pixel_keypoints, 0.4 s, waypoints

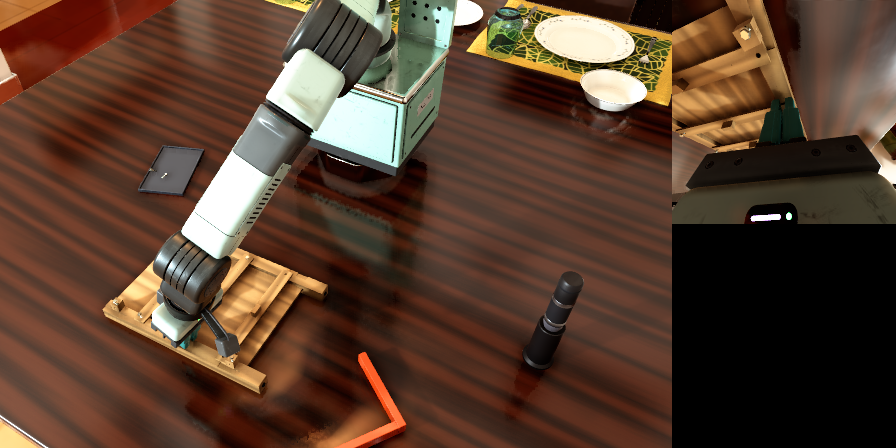R -236 173 914, -25 54 80, -57 59 -58, 6. Camera 813, 0 -70 -71

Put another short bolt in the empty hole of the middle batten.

R353614500358651504340677496
